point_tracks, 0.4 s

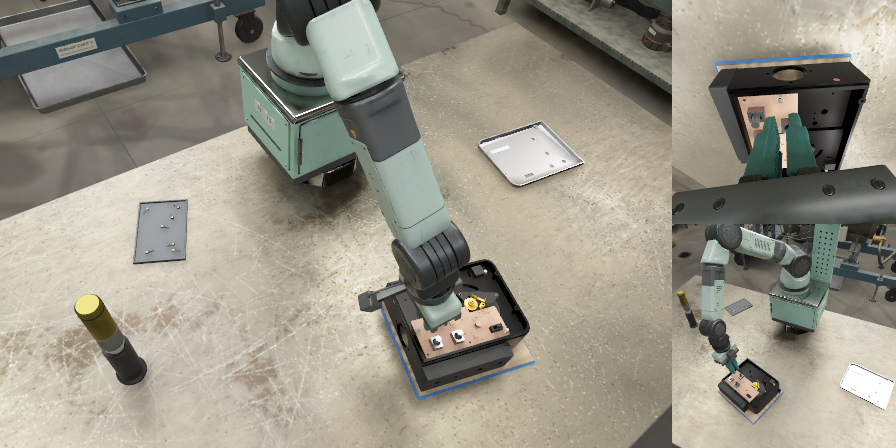R 149 148 803, 15 51 85, -43 -74 52, 12. Camera 829, 8 -60 -80
0: (428.4, 285.1, 0.702)
1: (433.1, 323.9, 0.795)
2: (422.6, 307.2, 0.812)

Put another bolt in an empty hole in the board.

0: (427.8, 286.5, 0.705)
1: (432.5, 325.0, 0.798)
2: (422.1, 308.3, 0.815)
